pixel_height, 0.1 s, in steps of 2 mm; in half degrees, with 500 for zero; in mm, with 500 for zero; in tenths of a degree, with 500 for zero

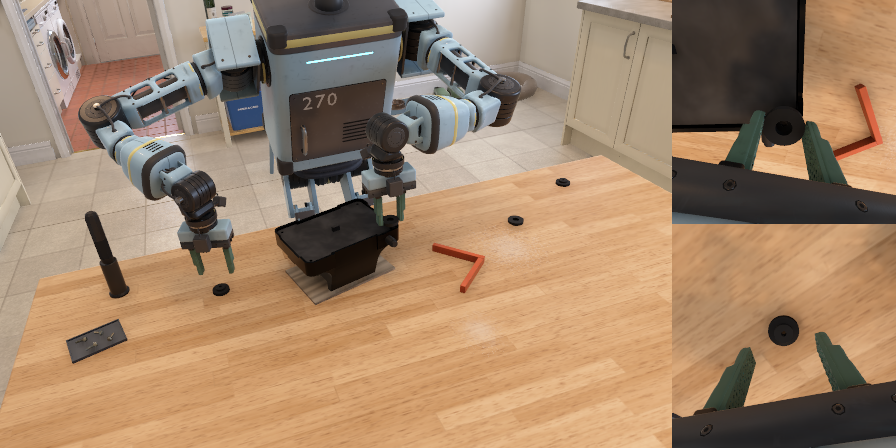R -336 722 990, 3 100 2, 100 -2 -6, 62. L 77 640 1034, 1 100 0, 96 -1 29, 39. Base. Camera 1550, -4 53 85, 100 7 0

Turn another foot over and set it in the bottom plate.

R215272407498500503500 L389216455500500500461 B500500500
